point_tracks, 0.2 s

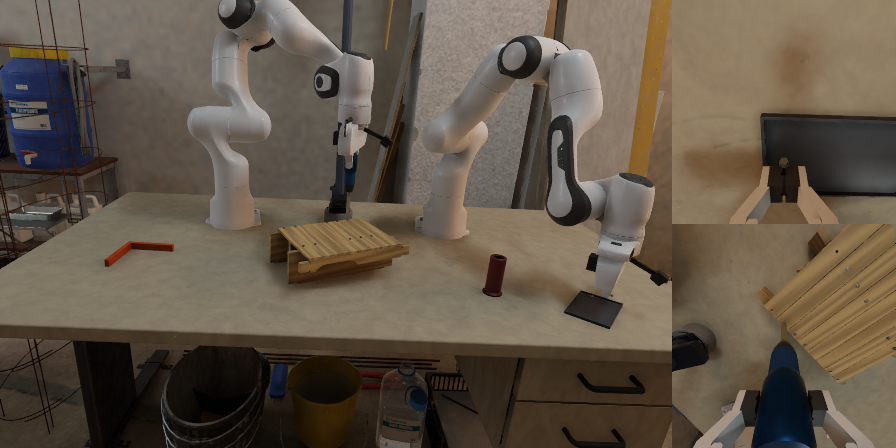R 43 -174 1222, -5 94 34, -25 31 -92, 36. L 665 164 1072, -3 95 32, -64 23 -73, 2. Camera 515, 5 -94 -33
0: (353.3, 117.3, 1.182)
1: (352.5, 159.2, 1.248)
2: (348.1, 162.9, 1.196)
10: (617.5, 244.1, 1.033)
11: (604.8, 291.1, 1.063)
12: (606.5, 288.1, 1.080)

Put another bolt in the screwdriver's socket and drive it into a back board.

0: (353.0, 119.5, 1.184)
1: (352.0, 161.6, 1.245)
2: (348.4, 164.8, 1.203)
10: (610.5, 233.2, 1.027)
11: (603.1, 281.5, 1.054)
12: (602.7, 278.3, 1.071)
